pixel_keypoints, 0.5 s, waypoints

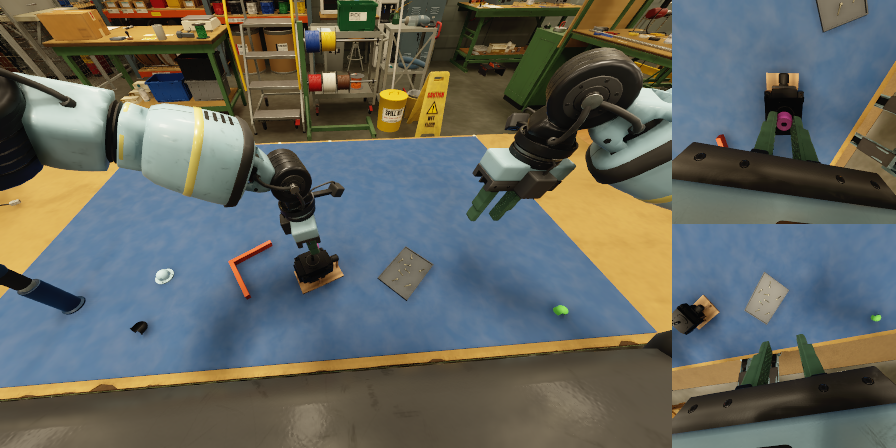R 278 -20 416, -5 65 76, 100 -2 9, 35. L -55 50 539, 14 64 76, 24 72 -65, 20. Base. Head -4 50. Camera 1349, 0 -64 -76

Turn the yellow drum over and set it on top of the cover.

R693400497636486500665483496 L468490516475543527473534501 B500500500 E500500
